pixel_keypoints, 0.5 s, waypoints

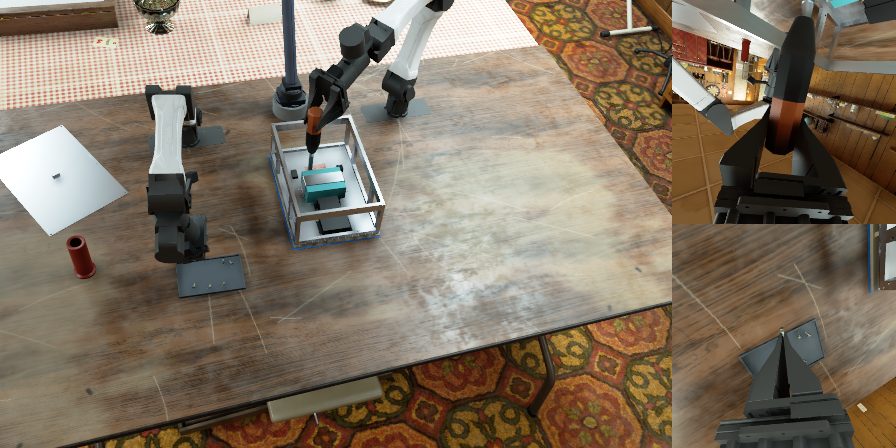R -299 29 1548, 24 48 85, 97 -21 -15, 2. L -53 -236 1600, -61 75 -26, 79 52 -33, 34. Camera 2071, 9 -62 -78

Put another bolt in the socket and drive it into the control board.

R345459500371497499377497498 L508289495484349496470336494
